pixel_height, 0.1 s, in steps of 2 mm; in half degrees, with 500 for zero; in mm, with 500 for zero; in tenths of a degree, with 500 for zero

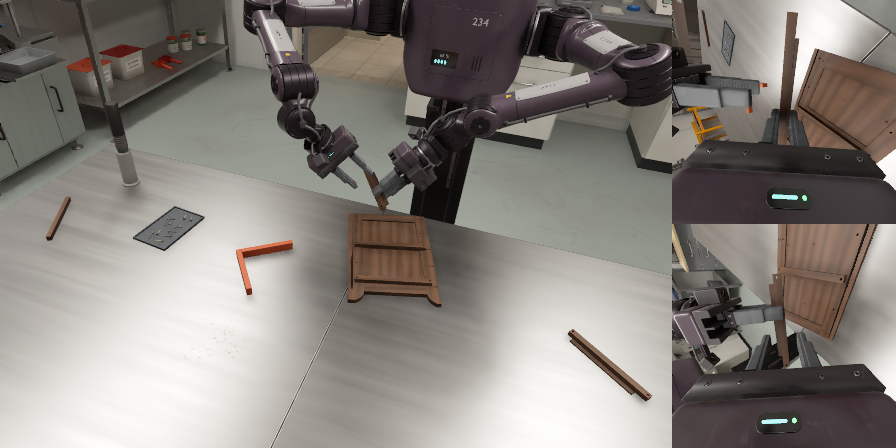R 80 570 940, 69 71 13, -70 71 -12, 36. L 128 600 917, -70 70 -13, 69 71 13, 13. Base. Camera 1490, 3 60 80, 100 -4 0

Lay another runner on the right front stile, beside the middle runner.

R363178456 L379193445500500500487 B500500500
